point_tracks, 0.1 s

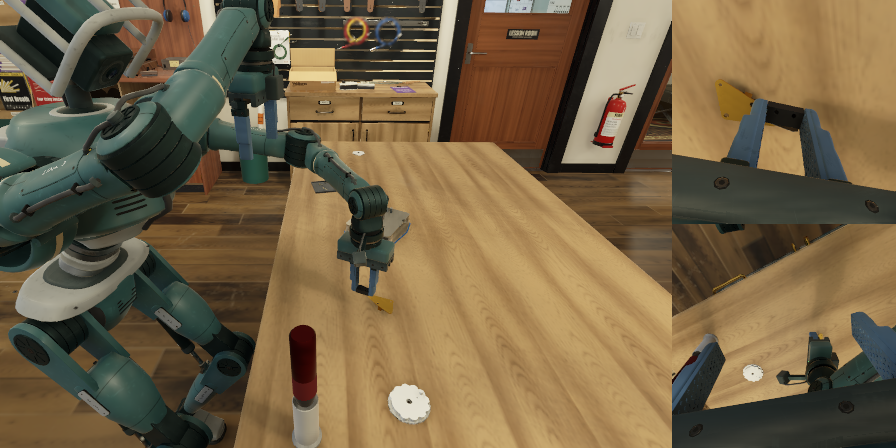R -136 -148 689, -1 87 50, 21 -48 85, 110. L 61 139 847, 0 87 50, -90 -22 37, 30. Base. Camera 605, 1 -87 -50
0: (252.9, 69.2, 0.629)
1: (244.2, 152.4, 0.633)
2: (271.7, 130.5, 0.744)
10: (365.0, 239.9, 0.787)
11: (352.4, 282.8, 0.856)
12: (373.2, 289.0, 0.838)
base: (0.000, 0.000, 0.000)

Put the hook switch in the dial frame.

0: (252.8, 69.0, 0.629)
1: (244.1, 152.2, 0.634)
2: (271.6, 130.3, 0.744)
10: (366.7, 224.0, 0.810)
11: (360.3, 268.1, 0.875)
12: (367.4, 271.7, 0.864)
